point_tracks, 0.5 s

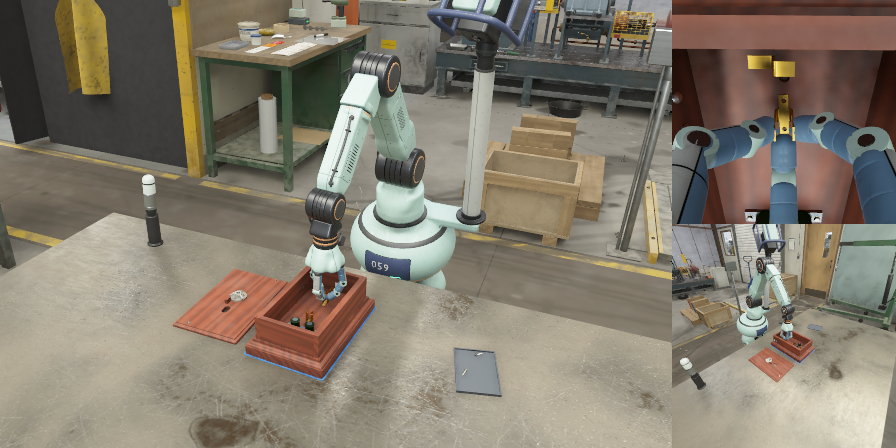R -28 179 1509, -2 88 47, 57 40 -72, 4, tips 0 -12 145, 11 6 145, -4 2 142. Base. Camera 907, 2 -89 -45
0: (324.1, 253.5, 1.452)
1: (321.1, 292.3, 1.517)
2: (326.3, 296.8, 1.500)
3: (0.000, -0.012, 0.145)
4: (0.011, 0.006, 0.145)
5: (-0.004, 0.002, 0.142)
base: (0.000, 0.000, 0.000)

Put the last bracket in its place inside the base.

0: (324.1, 253.7, 1.452)
1: (319.8, 291.4, 1.521)
2: (327.6, 298.1, 1.496)
3: (0.000, -0.018, 0.146)
4: (0.015, 0.008, 0.146)
5: (-0.011, 0.006, 0.143)
